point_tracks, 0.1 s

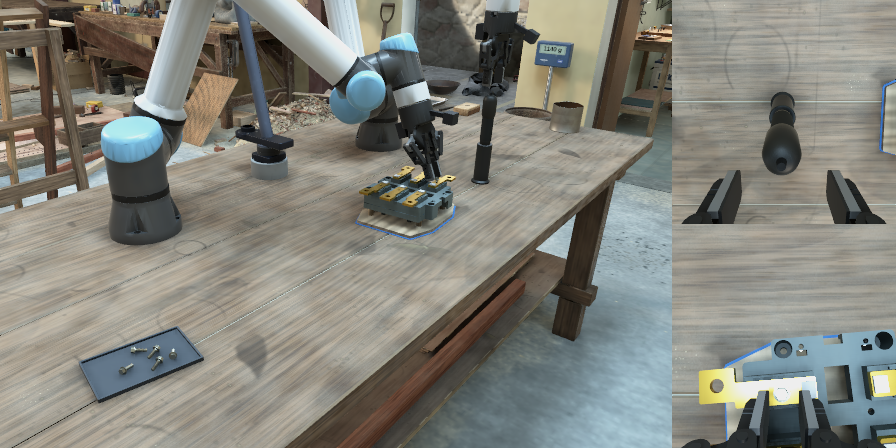R 216 -126 1254, 29 94 17, -65 33 -68, 20. L 387 -365 1365, -1 91 42, -65 31 -69, 56. Camera 520, 1 -91 -42
0: (416.3, 115.6, 1.233)
1: (435.2, 165.1, 1.267)
2: (425.7, 169.6, 1.240)
10: (499.0, 23.1, 1.314)
11: (485.2, 76.8, 1.338)
12: (499.3, 72.8, 1.391)

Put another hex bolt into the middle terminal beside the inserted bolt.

0: (415.2, 108.8, 1.216)
1: (432.8, 159.7, 1.252)
2: (422.7, 164.0, 1.225)
